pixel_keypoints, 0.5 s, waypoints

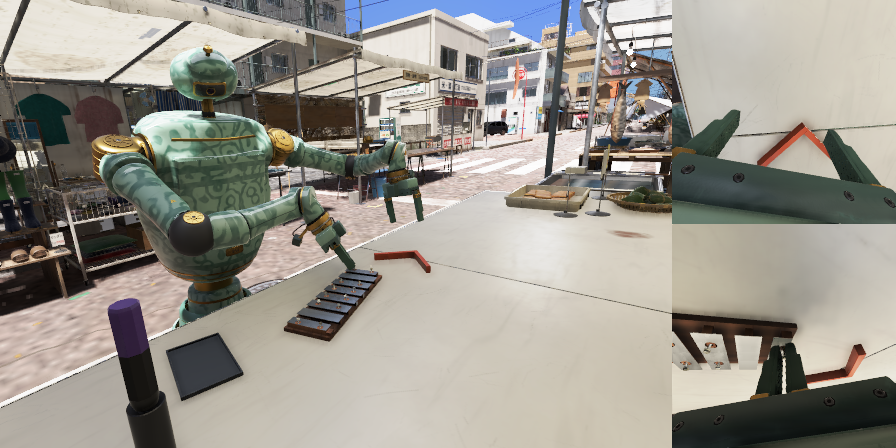R 38 107 928, 59 79 16, 3 -22 97, 6. L 222 -18 1099, 21 97 11, 60 -4 -80, 105. Base. Camera 374, -5 -97 -25

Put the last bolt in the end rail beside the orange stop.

R486505499513562492513554508 L561435500
